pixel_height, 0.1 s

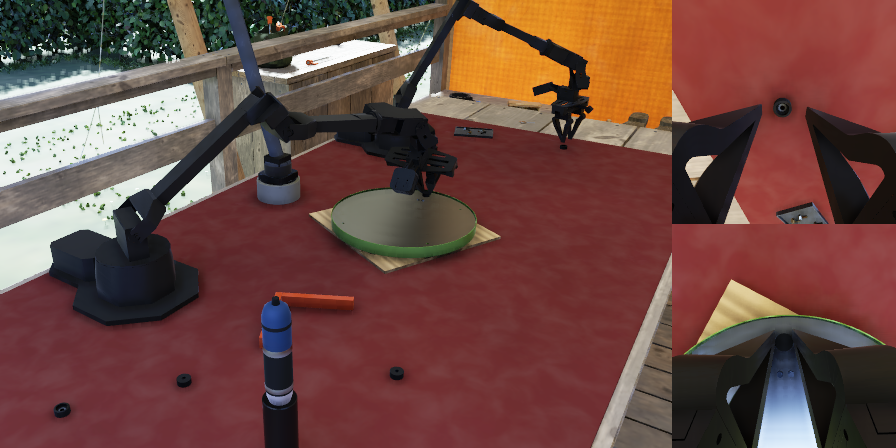R 203 547 1329, 22 89 40, 88 0 -47, 15. L 648 553 1742, 0 100 0, -71 0 -71, 40. Camera 589, 0 43 90, 100 0 0

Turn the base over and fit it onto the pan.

R425189043499500501520 L565135037500500500501
